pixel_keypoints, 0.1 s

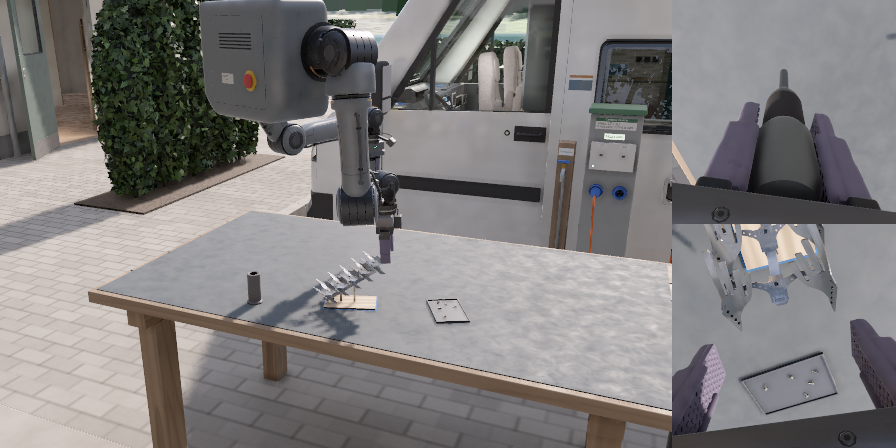R 150 85 1835, 7 96 29, 16 -29 94, 94. L 120 -169 2215, 1 95 31, -75 21 -63, 37. Base. Camera 820, -1 -95 -31

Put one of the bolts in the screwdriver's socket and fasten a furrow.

R558488500559557498565537497 L533376500531427505534426495 B500500500
